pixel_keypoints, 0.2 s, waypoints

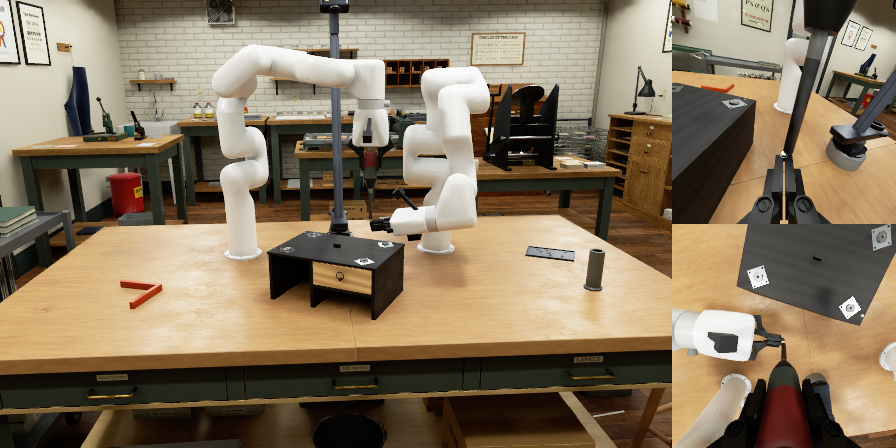R 100 -179 1512, 1 96 26, -99 -3 16, 36. L 127 3 1555, -91 11 39, 31 -43 85, 2. Camera 585, -1 -96 -27

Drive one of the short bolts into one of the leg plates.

R534344500537407502530406498 L581493500542498497541500502
